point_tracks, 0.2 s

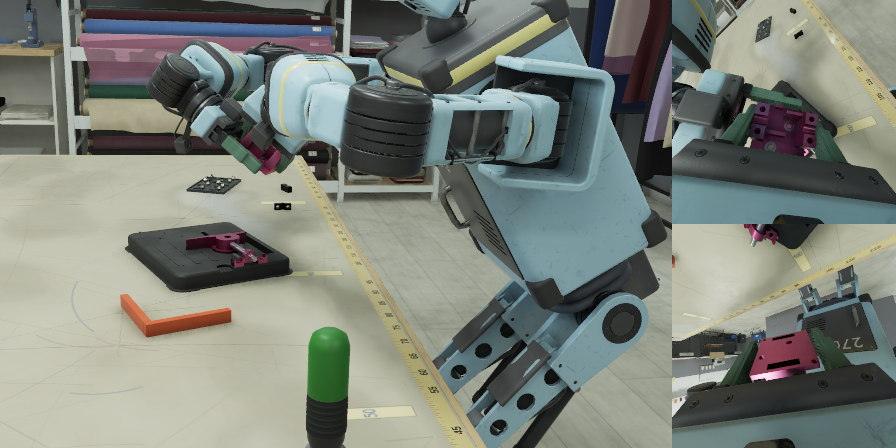R -125 -105 1369, 74 67 -6, 25 -19 95, 73. L -120 -126 1374, -27 37 89, 74 67 -6, 70. Base. Camera 488, 4 -96 -28
0: (209.8, 114.0, 1.377)
1: (251.8, 164.3, 1.325)
2: (270.4, 158.0, 1.414)
10: (278.9, 114.1, 1.267)
11: (283.6, 166.7, 1.371)
12: (244.9, 131.3, 1.376)
base: (0.000, 0.000, 0.000)

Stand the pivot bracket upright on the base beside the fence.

0: (209.8, 114.1, 1.377)
1: (251.4, 164.5, 1.324)
2: (270.7, 157.9, 1.416)
10: (279.0, 113.6, 1.267)
11: (281.4, 164.3, 1.371)
12: (247.1, 132.8, 1.376)
